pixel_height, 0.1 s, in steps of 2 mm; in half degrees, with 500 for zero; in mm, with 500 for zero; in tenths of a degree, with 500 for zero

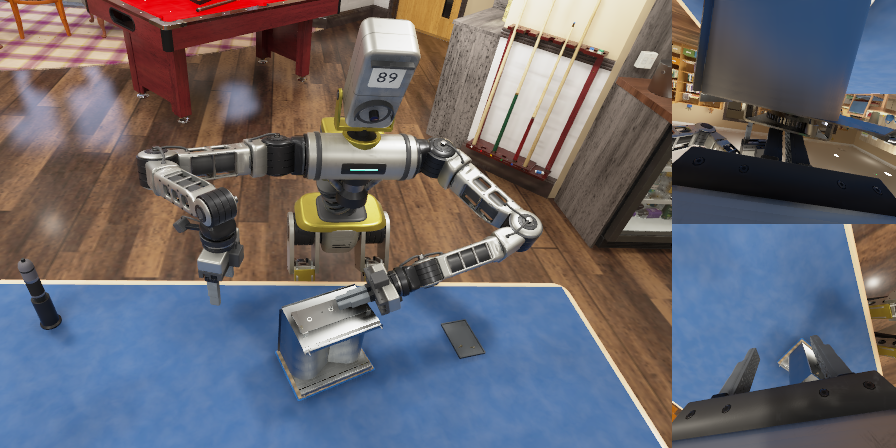R -163 737 663, 0 100 -1, 15 0 99, 72. L 99 796 690, -92 28 -27, 28 0 -96, 6. Base. Camera 1759, 7 63 77, 99 -11 0

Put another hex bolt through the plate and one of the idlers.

R221284511500500500499 L341302481500500500514 B500500500
